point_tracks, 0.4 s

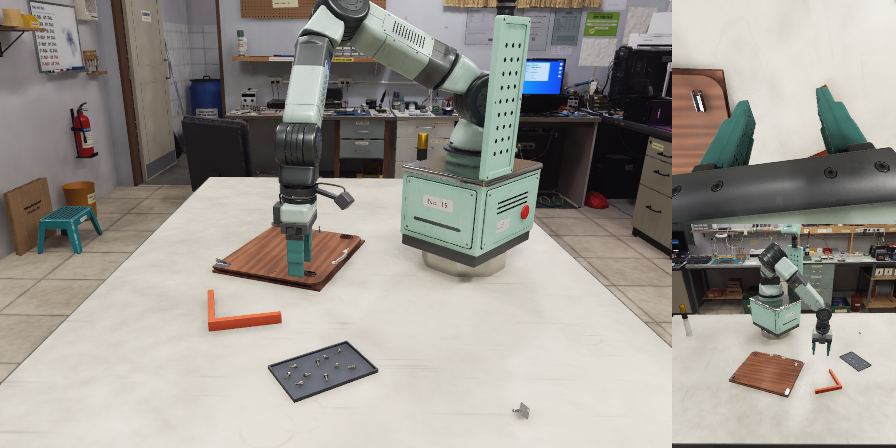R -68 72 966, -1 94 33, -14 32 -94, 60. Camera 487, 1 -94 -33
0: (298.3, 200.4, 0.926)
1: (303.5, 253.3, 1.003)
2: (294.5, 270.1, 0.928)

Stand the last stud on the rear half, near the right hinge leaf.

0: (337.6, 207.6, 0.862)
1: (338.0, 263.3, 0.940)
2: (335.3, 282.4, 0.864)
